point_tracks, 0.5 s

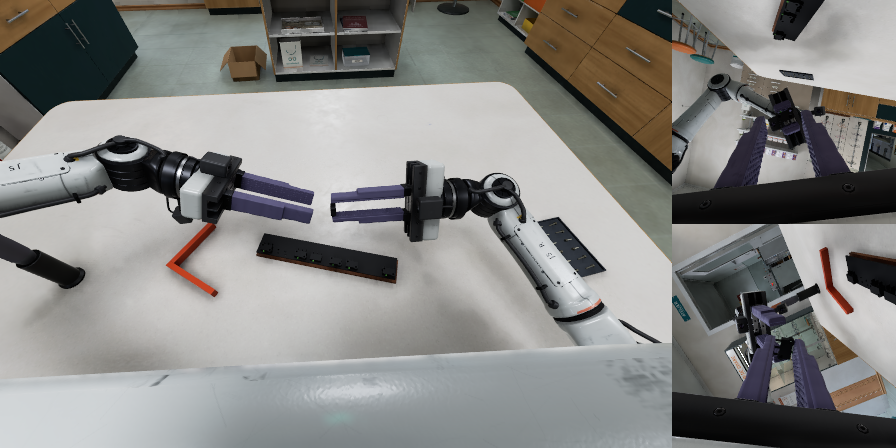R 4 -28 429, -100 7 1, 7 92 39, 22. L -51 -31 420, 95 21 21, -4 -60 80, 43. Base. Camera 522, 0 -56 -83
0: (408.6, 201.1, 0.428)
1: (336.7, 194.3, 0.420)
2: (338.3, 218.0, 0.437)
10: (228.6, 186.9, 0.394)
11: (305.2, 194.7, 0.445)
12: (303.2, 215.7, 0.395)
base: (0.000, 0.000, 0.000)

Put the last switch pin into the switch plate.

0: (378.4, 195.8, 0.414)
1: (313.6, 212.8, 0.458)
2: (317.2, 223.6, 0.457)
10: (167.3, 170.4, 0.357)
11: (259.0, 180.9, 0.416)
12: (243.8, 223.8, 0.390)
